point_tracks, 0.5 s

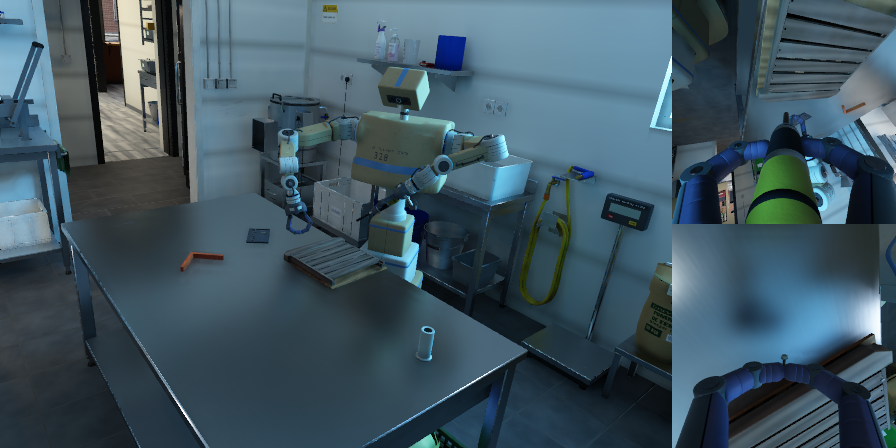R -149 44 2148, 20 94 29, 96 -24 11, 0, tips 0 -7 129, 0 7 130. L 176 -65 2005, -75 51 43, -47 5 -88, 24, tips 0 22 130, 0 -19 130. Base. Camera 894, 7 -93 -37
0: (294.4, 207.0, 2.113)
1: (298.4, 233.7, 2.147)
2: (302.9, 232.6, 2.149)
3: (0.000, -0.007, 0.129)
4: (0.000, 0.007, 0.130)
10: (402.4, 190.9, 1.954)
11: (376.3, 206.9, 1.986)
12: (380.7, 206.7, 2.024)
13: (0.000, 0.022, 0.130)
14: (0.000, -0.019, 0.130)
base: (0.000, 0.000, 0.000)

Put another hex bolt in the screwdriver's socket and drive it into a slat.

0: (291.5, 204.9, 2.117)
1: (298.5, 231.0, 2.151)
2: (302.5, 230.2, 2.143)
3: (0.000, -0.005, 0.129)
4: (0.000, 0.003, 0.128)
10: (402.5, 190.8, 1.953)
11: (377.2, 206.8, 1.992)
12: (380.1, 206.6, 2.018)
13: (0.000, 0.002, 0.118)
14: (0.000, 0.011, 0.108)
